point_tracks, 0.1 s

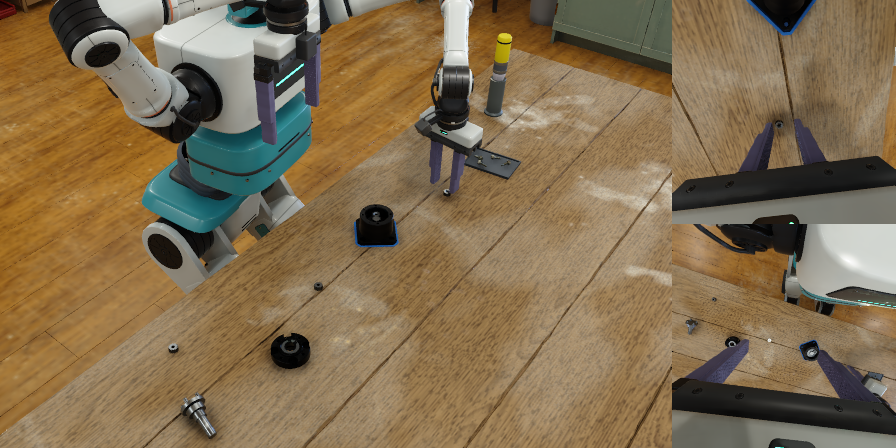R -76 -185 1241, 0 77 64, 49 -56 67, 128. L 239 -93 1588, 3 71 71, -76 -45 48, 39. Base. Camera 982, 0 -77 -64
0: (287.5, 51.7, 1.164)
1: (267.1, 136.5, 1.192)
2: (312.5, 96.8, 1.291)
10: (448.2, 137.7, 1.503)
11: (432.7, 175.2, 1.602)
12: (454.9, 186.4, 1.574)
base: (0.000, 0.000, 0.000)

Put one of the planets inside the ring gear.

0: (287.4, 51.6, 1.164)
1: (267.0, 136.4, 1.191)
2: (312.5, 96.7, 1.291)
10: (447.2, 136.6, 1.505)
11: (434.4, 173.7, 1.606)
12: (450.8, 188.2, 1.569)
